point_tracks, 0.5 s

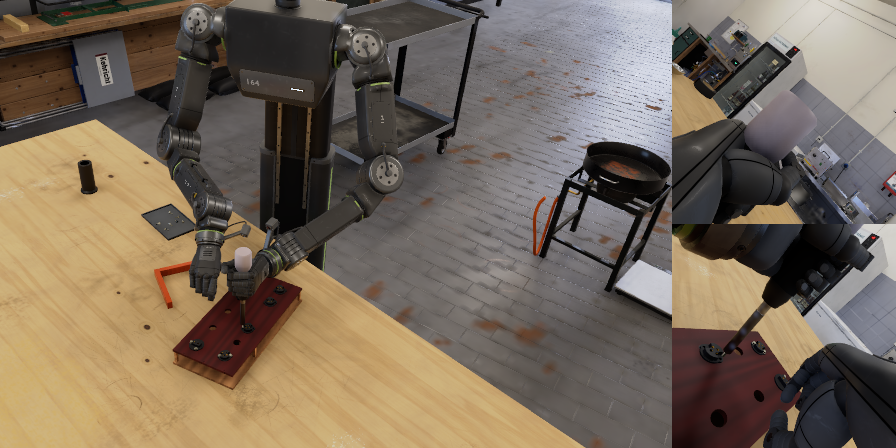R -275 164 1376, -7 94 34, 5 34 -94, 3, tips 15 28 91, 15 51 92, 5 36 62, -8 34 55, -18 33 50. L -241 103 1256, -95 4 -32, -30 -46 83, 0, tips 29 -53 86, 17 -30 59, 4 -29 59, -8 -25 55, -18 -25 53. Base. Camera 1787, 8 -82 -57
0: (211.3, 247.0, 1.335)
1: (211.7, 294.7, 1.386)
2: (210.3, 299.4, 1.365)
3: (0.015, 0.028, 0.091)
4: (0.015, 0.051, 0.092)
5: (0.005, 0.036, 0.062)
6: (-0.008, 0.034, 0.055)
7: (-0.018, 0.033, 0.050)
10: (273.8, 270.1, 1.295)
11: (215.2, 271.4, 1.264)
12: (216.6, 276.6, 1.248)
13: (0.029, -0.053, 0.086)
14: (0.017, -0.030, 0.059)
15: (0.004, -0.029, 0.059)
16: (-0.008, -0.025, 0.055)
17: (-0.018, -0.025, 0.053)
base: (0.000, 0.000, 0.000)

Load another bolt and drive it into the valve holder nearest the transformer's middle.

0: (211.3, 246.9, 1.335)
1: (211.7, 294.7, 1.386)
2: (210.3, 299.3, 1.365)
3: (0.015, 0.028, 0.090)
10: (273.2, 271.7, 1.298)
11: (214.7, 273.3, 1.268)
12: (216.1, 278.6, 1.251)
13: (0.028, -0.055, 0.085)
14: (0.018, -0.039, 0.048)
15: (0.004, -0.038, 0.049)
16: (-0.009, -0.034, 0.044)
17: (-0.017, -0.034, 0.038)
